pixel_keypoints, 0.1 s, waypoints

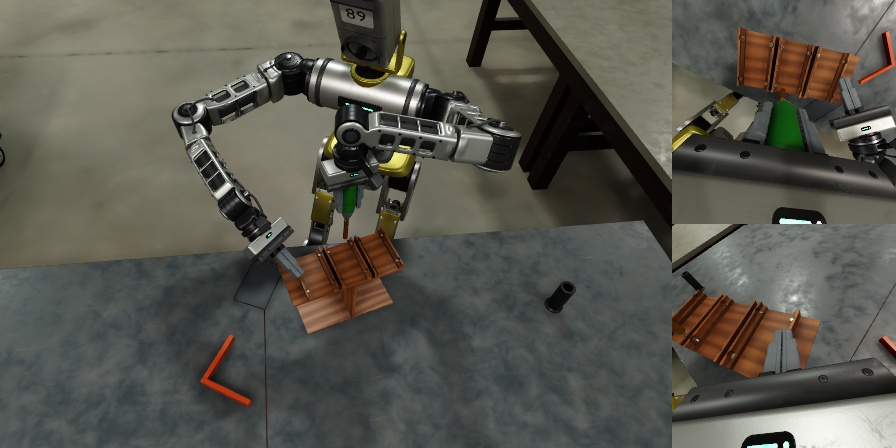R -91 111 1058, 66 74 10, -60 61 -51, 0. L 27 -44 1004, -1 67 74, -93 26 -24, 33. Base. Camera 1880, 3 -62 -78

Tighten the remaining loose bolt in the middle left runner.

R426515504464567507456578504 L520404503513467508521465500 B500500500
